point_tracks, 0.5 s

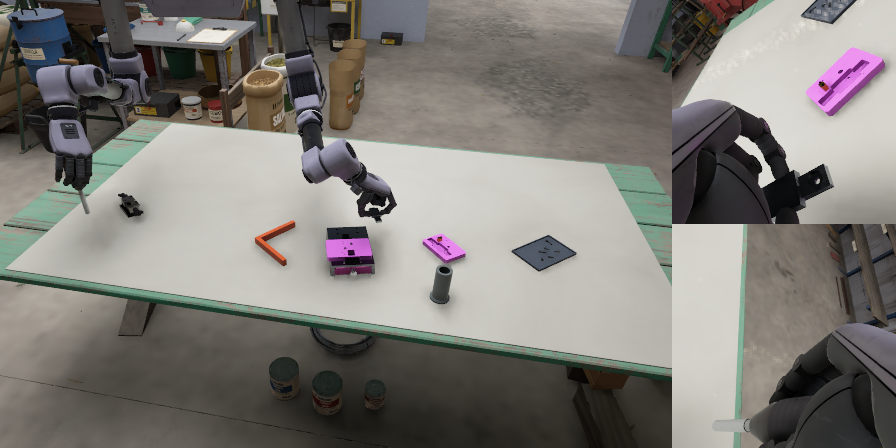R -625 -110 1170, -32 83 46, 67 54 -51, 25, tips 15 26 124, 22 67 126, 5 66 125, -12 59 122, -31 61 109. L 105 -23 1320, -3 79 62, -92 22 -32, 11, tips 15 -29 108, 22 -64 109, 5 -45 63, -12 -43 56, -28 -40 51. Base. Camera 827, 1 -82 -58
0: (79.3, 131.8, 1.115)
1: (71.6, 172.8, 1.182)
2: (79.0, 182.1, 1.159)
3: (0.015, 0.026, 0.124)
4: (0.022, 0.067, 0.126)
5: (0.005, 0.066, 0.125)
6: (-0.012, 0.059, 0.122)
7: (-0.031, 0.061, 0.109)
10: (377.3, 177.0, 1.246)
11: (368.6, 215.6, 1.315)
12: (378.7, 213.1, 1.325)
13: (0.015, -0.029, 0.108)
14: (0.022, -0.064, 0.109)
15: (0.005, -0.045, 0.063)
16: (-0.012, -0.043, 0.056)
17: (-0.028, -0.040, 0.051)
base: (0.000, 0.000, 0.000)

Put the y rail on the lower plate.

0: (79.0, 131.4, 1.114)
1: (72.6, 173.9, 1.177)
2: (77.6, 180.2, 1.161)
3: (0.020, 0.065, 0.108)
4: (0.020, 0.042, 0.117)
5: (0.004, 0.053, 0.120)
7: (-0.032, 0.062, 0.109)
10: (350.3, 194.3, 1.184)
11: (344.1, 232.3, 1.258)
12: (351.4, 231.0, 1.263)
13: (0.017, -0.035, 0.106)
14: (0.021, -0.058, 0.106)
17: (-0.027, -0.040, 0.051)
